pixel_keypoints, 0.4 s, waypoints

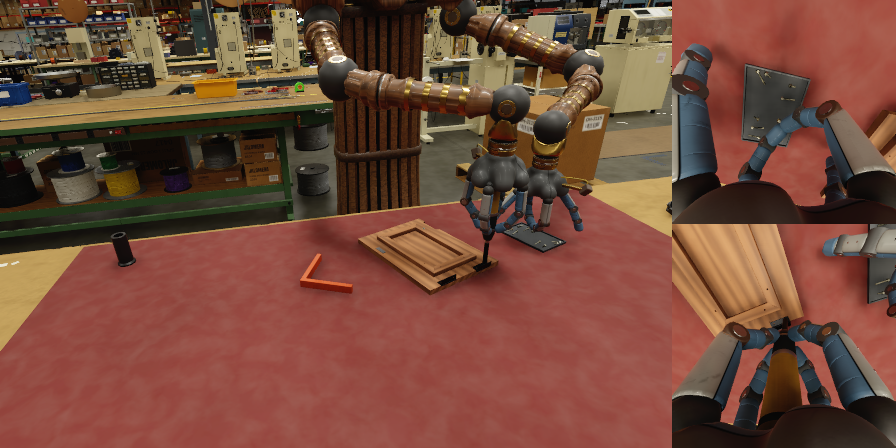R 370 1 989, 3 88 47, 81 25 -52, 25, tips 0 -22 178, 23 -2 178, 3 22 178, -21 2 178. L 547 12 1143, 5 89 45, -6 45 -89, 0, tips 0 7 162, 124 0 173, 0 -7 162, -124 0 173. Base. Camera 589, -5 -89 -44

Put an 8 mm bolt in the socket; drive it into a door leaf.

R658436505644502502657506510t500527483i463502475m497463474r538497473 L701445500t500499498i499500500m499503498r500500500 B500500500
